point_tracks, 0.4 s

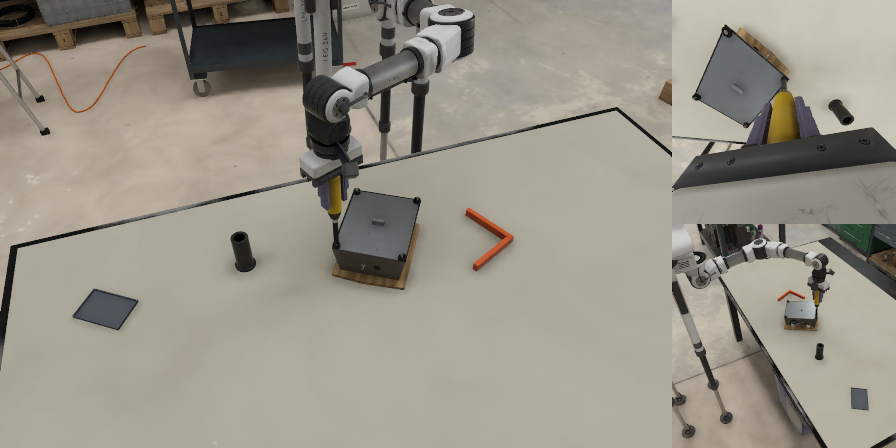R -4 -50 1059, 5 70 71, -80 46 -40, 30. Base. Camera 954, -4 -70 -72
0: (329.8, 148.2, 0.973)
1: (343.2, 191.7, 1.069)
2: (322.6, 203.1, 1.049)
base: (0.000, 0.000, 0.000)

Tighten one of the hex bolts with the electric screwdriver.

0: (329.7, 150.8, 0.977)
1: (341.4, 195.0, 1.071)
2: (325.0, 204.1, 1.055)
